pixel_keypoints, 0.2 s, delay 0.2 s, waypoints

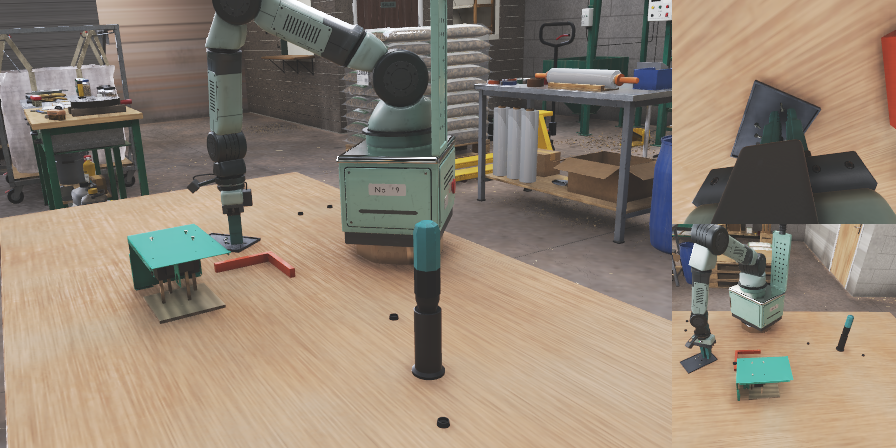R -238 33 1524, 6 96 29, 16 27 -95, 12. Camera 479, -5 -96 -29

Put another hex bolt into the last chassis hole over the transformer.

R395451501400520499400525504
